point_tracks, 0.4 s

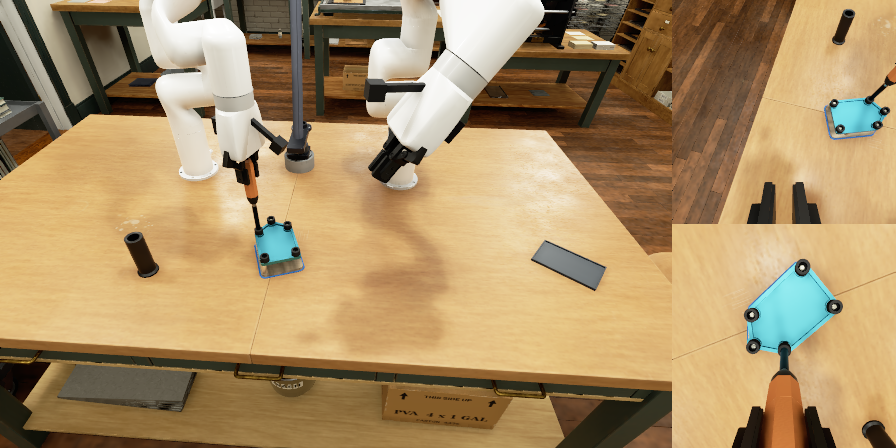R -197 -119 822, 0 76 64, -42 58 -69, 27. L 80 -96 593, -57 70 44, -19 -63 75, 11. Camera 1427, 1 -77 -64
0: (236.8, 117.8, 0.745)
1: (252.1, 164.1, 0.839)
2: (239.6, 174.4, 0.806)
10: (437.3, 100.0, 0.540)
11: (382.4, 158.3, 0.605)
12: (388.2, 168.2, 0.581)

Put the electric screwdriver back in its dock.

0: (230.6, 101.7, 0.723)
1: (243.2, 153.9, 0.807)
2: (237.6, 158.1, 0.793)
